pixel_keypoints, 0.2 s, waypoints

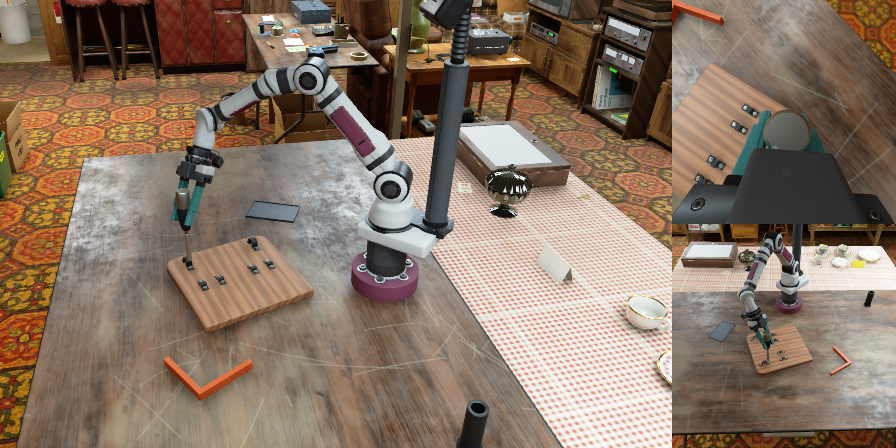R -368 -14 1444, -29 95 8, -85 -29 43, 32. Camera 932, 3 -85 -52

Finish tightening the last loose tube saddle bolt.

R360424503350498508344493498
